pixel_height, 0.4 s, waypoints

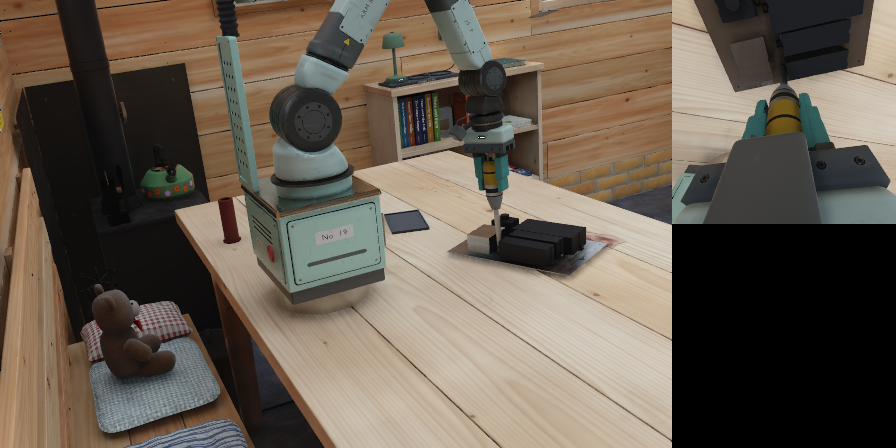R 285 452 1451, 5 100 -5, 74 -7 -67, 35. Camera 622, -4 33 94, 99 11 0

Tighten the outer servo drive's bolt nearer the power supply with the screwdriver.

R493187162500500500465
